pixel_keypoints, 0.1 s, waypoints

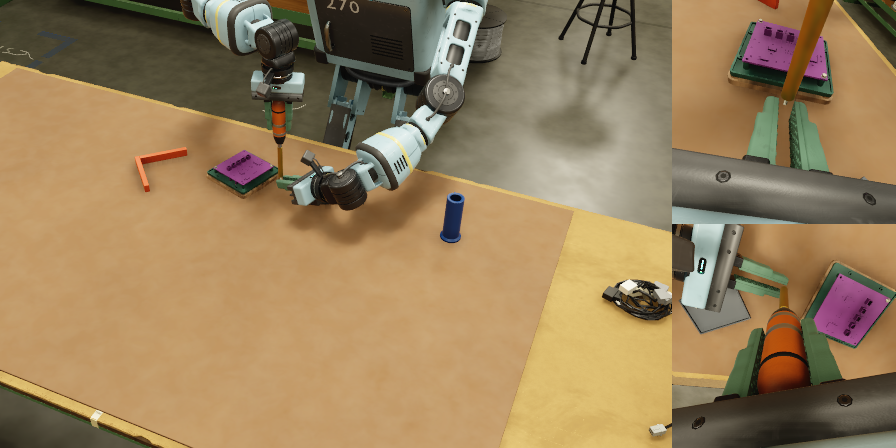R -128 -226 1760, -2 77 64, -100 -6 4, 31. L -122 -100 1855, -71 -12 70, 65 -48 59, 12. Base. Camera 1161, 2 -77 -64

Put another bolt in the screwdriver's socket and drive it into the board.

R432267501439339501430338500 L483442501 B500500500
